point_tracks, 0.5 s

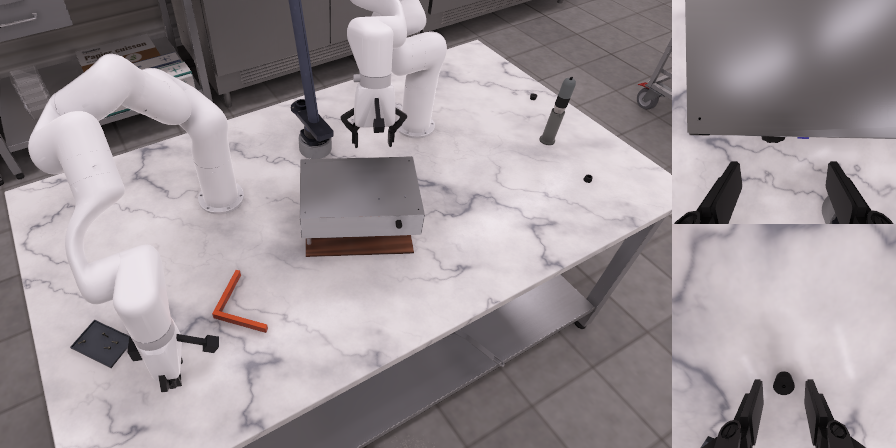R -337 299 1073, -1 66 75, 15 74 -66, 42. L 95 -217 1342, 1 82 58, -100 4 -4, 80. Camera 1049, 0 -66 -75
0: (156.9, 339.4, 0.983)
1: (172.4, 354.7, 1.093)
2: (170.6, 382.5, 1.052)
10: (373.7, 94.3, 1.273)
11: (352.7, 139.6, 1.340)
12: (391.4, 138.3, 1.345)

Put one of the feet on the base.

0: (158.5, 342.5, 0.992)
1: (173.6, 357.6, 1.102)
2: (171.8, 385.3, 1.061)
10: (373.7, 94.4, 1.273)
11: (352.7, 139.7, 1.340)
12: (391.3, 138.4, 1.345)
